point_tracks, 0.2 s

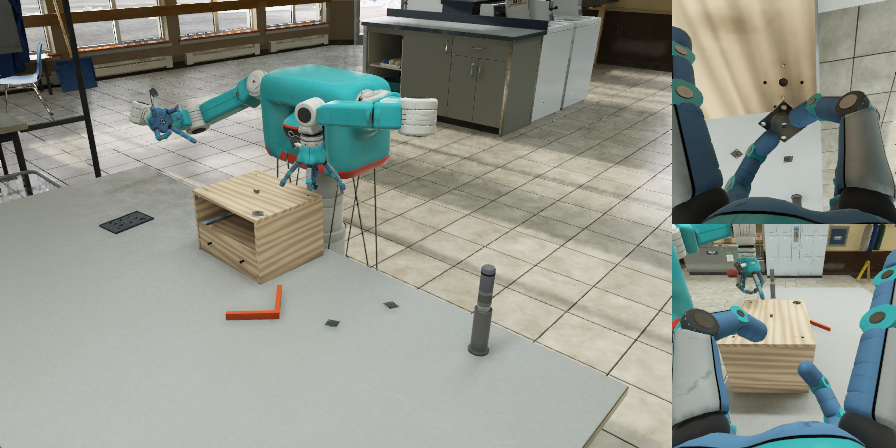R -501 -307 1800, 71 30 -63, -49 86 -15, 40, tips 0 -27 111, 90 0 114, 0 27 111, -96 0 109. L -67 -104 1623, 0 90 43, 15 -43 89, 17, tips 0 15 111, 86 0 116, 0 -15 111, -86 0 116. Base. Camera 1588, 0 -90 -43
0: (154.3, 117.6, 1.876)
1: (179.3, 116.6, 1.805)
2: (169.0, 132.5, 1.795)
3: (0.000, -0.027, 0.111)
4: (0.090, 0.000, 0.114)
5: (0.000, 0.027, 0.111)
6: (-0.096, 0.000, 0.109)
10: (310.6, 144.9, 1.571)
11: (312.4, 183.6, 1.639)
12: (310.0, 188.4, 1.606)
13: (0.000, 0.015, 0.111)
14: (0.086, 0.000, 0.116)
15: (0.000, -0.015, 0.111)
16: (-0.086, 0.000, 0.116)
base: (0.000, 0.000, 0.000)

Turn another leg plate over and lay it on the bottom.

0: (154.3, 117.6, 1.876)
1: (179.2, 116.6, 1.805)
2: (169.0, 132.5, 1.796)
4: (0.094, 0.000, 0.110)
5: (0.000, 0.026, 0.111)
10: (309.8, 146.0, 1.574)
11: (311.1, 185.5, 1.636)
12: (309.7, 188.3, 1.616)
13: (0.000, 0.013, 0.110)
15: (0.000, -0.013, 0.110)
16: (-0.086, 0.000, 0.115)
